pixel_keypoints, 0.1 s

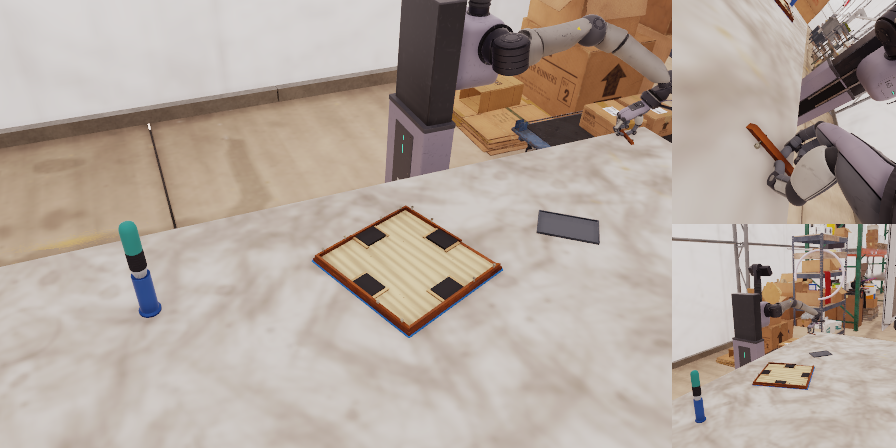R 910 -278 1853, 1 78 62, -100 3 -3, 0, tips 15 30 90, 15 49 91, 6 38 53, -8 36 47. Base. Camera 914, 0 -79 -61

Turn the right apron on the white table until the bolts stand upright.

R796316500788368500780368500t500498500i500503500m500500500r500500501 B500500500
